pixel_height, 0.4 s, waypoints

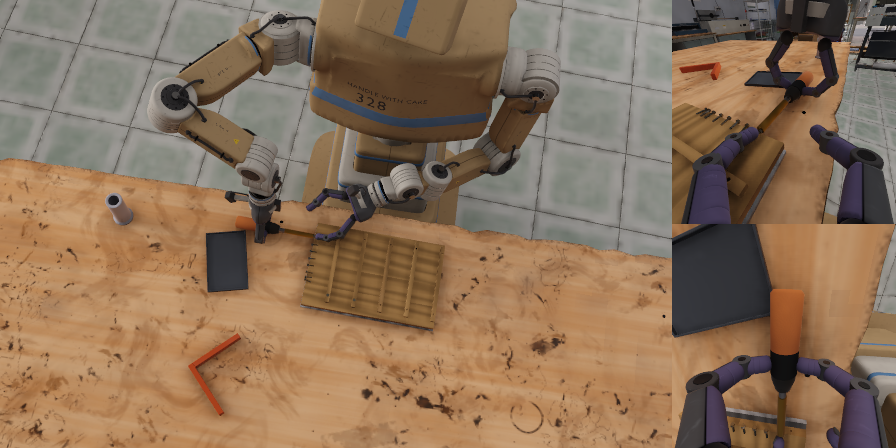R -130 1722 667, -1 99 -14, 19 14 97, 23, tips 0 -20 130, 0 20 130. L -8 1709 680, -89 36 -29, -30 1 95, 60, tips 0 38 146, 0 -38 147. Base. Camera 1742, 2 93 37, 100 -2 0

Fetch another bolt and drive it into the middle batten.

R266227020500500500486t500514492i500479488 L316220030501500500497t500499500i500504499 B500500500
